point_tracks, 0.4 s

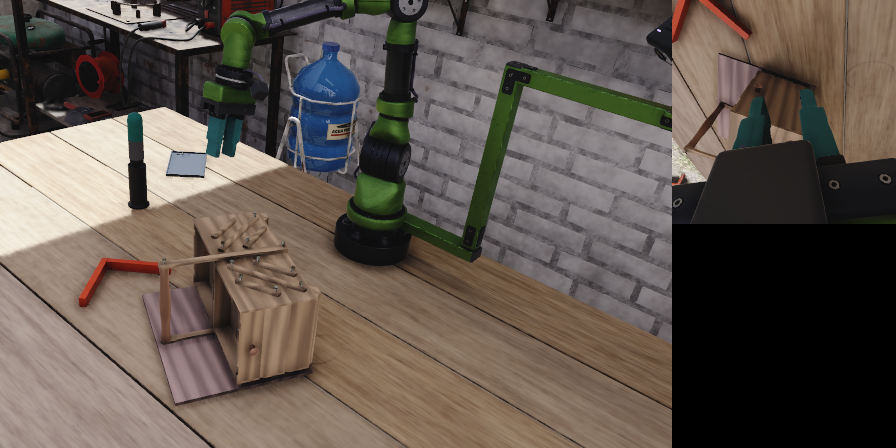R -218 -141 1164, -22 93 29, 59 -12 80, 29. Camera 708, 12 -87 -49
0: (230.8, 85.5, 1.129)
1: (210.5, 148.8, 1.144)
2: (229.7, 148.3, 1.184)

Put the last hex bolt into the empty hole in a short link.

0: (225.0, 86.2, 1.180)
1: (202.0, 145.3, 1.196)
2: (224.7, 147.9, 1.226)
